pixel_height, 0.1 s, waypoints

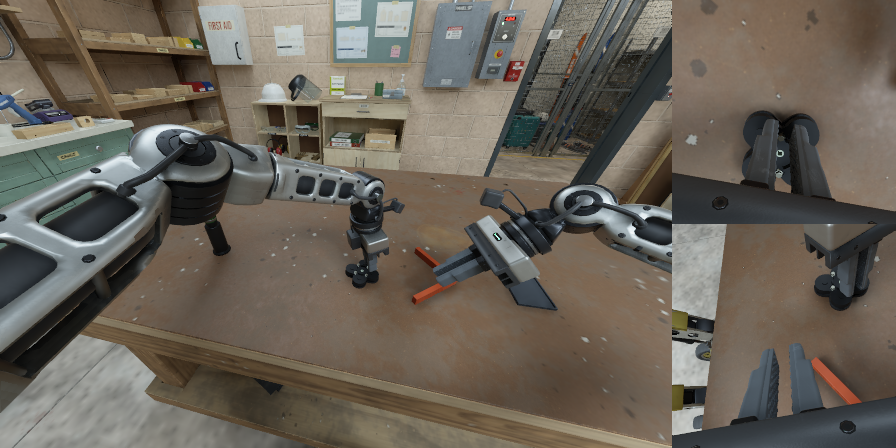R 196 311 283, -71 71 5, 8 0 100, 12. L 85 398 400, 15 99 5, 29 0 -96, 12. Base. Camera 435, 0 57 82, 100 0 0

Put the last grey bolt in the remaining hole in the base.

R442274124 L369262039500500500499 B500500500
